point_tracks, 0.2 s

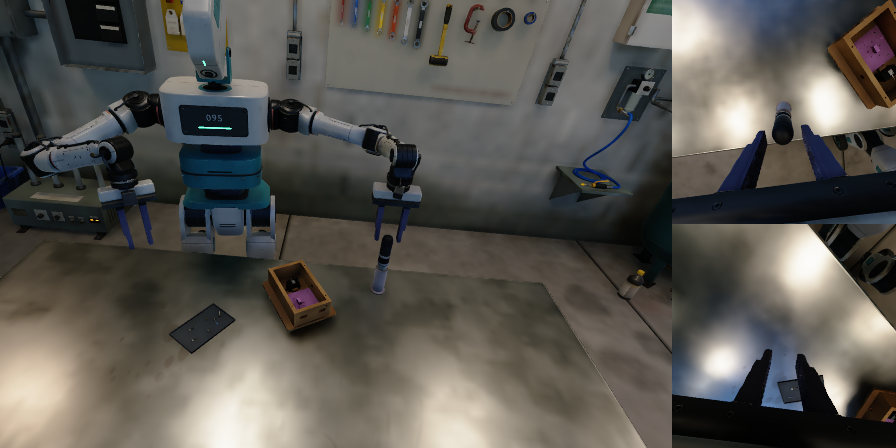R -547 50 1051, 3 91 41, 84 -24 49, 37. L 154 36 1117, -9 82 56, -100 -9 -3, 54. Base. Camera 855, 9 -83 -56
0: (128.9, 200.6, 1.002)
1: (128.3, 243.5, 1.037)
2: (150.6, 238.0, 1.065)
10: (394.0, 200.7, 1.050)
11: (374.5, 234.2, 1.116)
12: (399.2, 236.3, 1.118)
base: (0.000, 0.000, 0.000)

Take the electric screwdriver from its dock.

0: (128.8, 200.6, 1.002)
1: (128.3, 243.5, 1.037)
2: (150.6, 238.1, 1.065)
10: (392.8, 210.2, 1.065)
11: (373.8, 242.7, 1.131)
12: (398.1, 244.9, 1.133)
